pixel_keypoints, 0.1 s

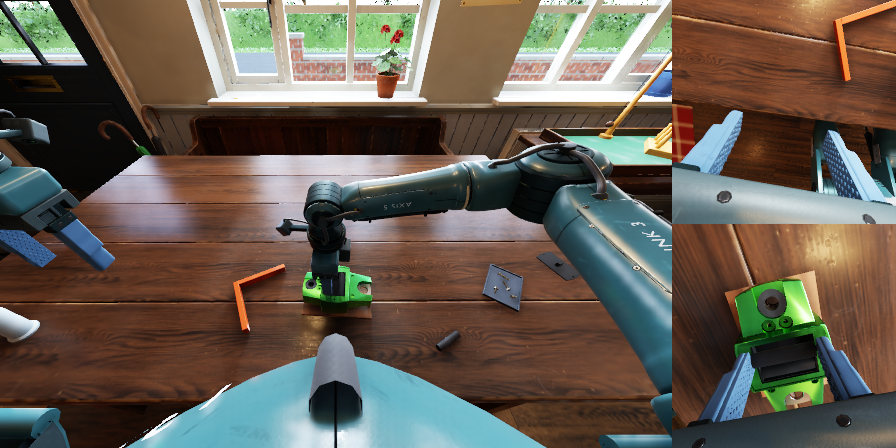R -17 117 505, 1 71 71, 6 -71 70, 59. L -348 44 292, 1 73 68, 100 4 -6, 76. Base. Head 0 43. Camera 516, 0 -73 -68

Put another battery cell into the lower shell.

R490529504490599519493558500 L138427503269551502201546499 B500500500
